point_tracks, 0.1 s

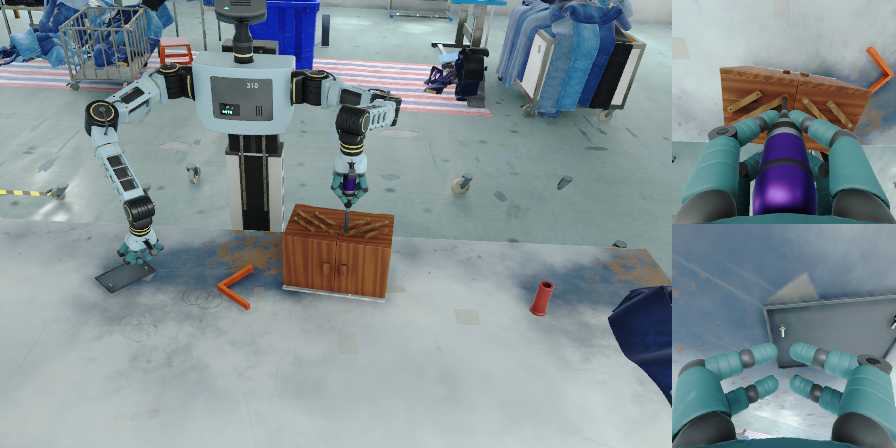R -601 110 1662, -22 69 69, -73 35 -59, 10, tips 19 -13 110, 19 13 110, -19 13 109, -19 -13 109. L 35 -77 1457, -4 82 57, -100 -3 -2, 8, tips 19 12 130, 19 -12 130, -19 -5 128, -19 5 128. Base. Camera 1832, 5 -83 -56
0: (139.3, 232.1, 1.579)
1: (145.1, 256.6, 1.671)
2: (136.0, 260.4, 1.653)
3: (0.019, -0.013, 0.110)
4: (0.019, 0.013, 0.110)
5: (-0.019, 0.013, 0.109)
6: (-0.019, -0.013, 0.109)
10: (350.3, 155.1, 1.388)
11: (342.8, 194.4, 1.456)
12: (353.0, 194.8, 1.457)
13: (0.019, 0.012, 0.130)
14: (0.019, -0.012, 0.130)
15: (-0.019, -0.005, 0.128)
16: (-0.019, 0.005, 0.128)
base: (0.000, 0.000, 0.000)

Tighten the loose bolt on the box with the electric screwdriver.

0: (139.2, 232.1, 1.579)
1: (145.0, 256.6, 1.671)
2: (135.9, 260.4, 1.653)
3: (0.019, -0.013, 0.109)
4: (0.019, 0.013, 0.109)
10: (350.4, 154.5, 1.388)
11: (344.4, 193.9, 1.456)
12: (351.7, 194.1, 1.457)
13: (0.017, -0.012, 0.116)
14: (0.032, 0.026, 0.099)
15: (-0.019, 0.024, 0.105)
16: (-0.018, -0.025, 0.106)
